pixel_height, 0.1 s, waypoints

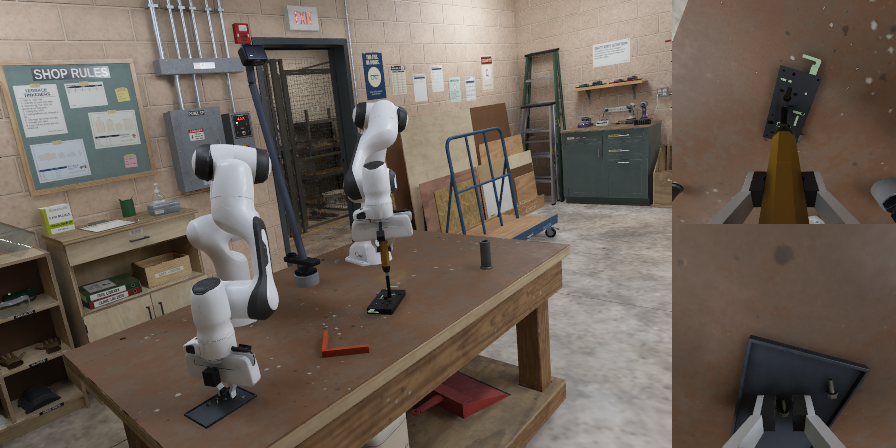R -355 620 1086, -1 100 0, 90 1 -43, 13. L 103 439 1561, 1 100 0, -99 1 12, 28. Camera 643, -3 21 98, 99 13 0

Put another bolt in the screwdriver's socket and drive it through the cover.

R226391022500501500500 L383247204500501500472
